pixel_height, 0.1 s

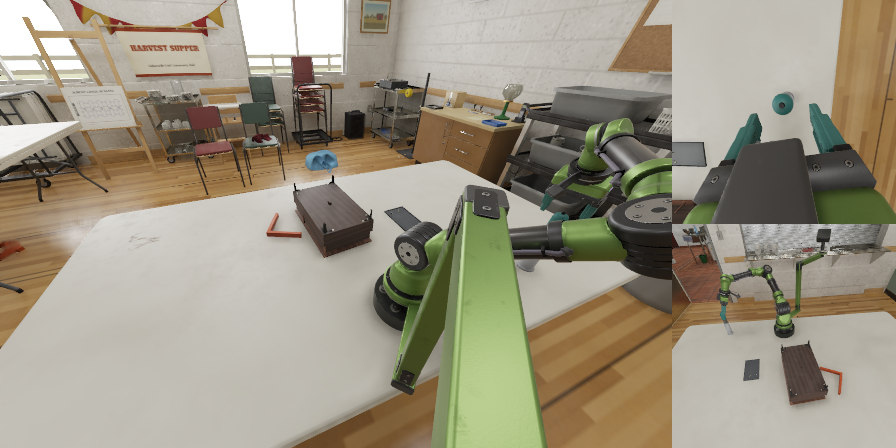R 600 337 501, 31 93 20, 54 0 -84, 70. Camera 561, 0 60 80, 100 0 0

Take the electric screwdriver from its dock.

R563211223500500500500
